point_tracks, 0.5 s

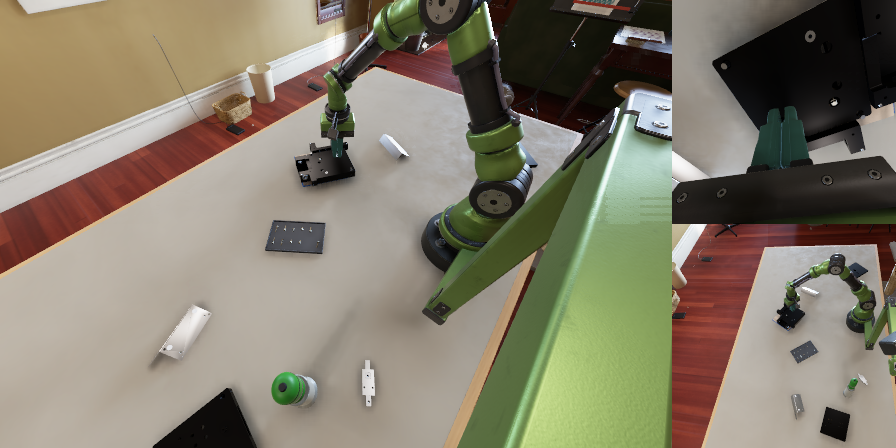R 3 -233 768, -1 53 85, -100 3 -3, 5. Camera 537, 0 -59 -81
0: (336.4, 116.9, 0.666)
1: (339.8, 150.7, 0.768)
2: (332.2, 150.9, 0.767)

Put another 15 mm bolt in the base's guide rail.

0: (337.5, 118.4, 0.667)
1: (339.7, 151.5, 0.770)
2: (333.5, 151.7, 0.770)
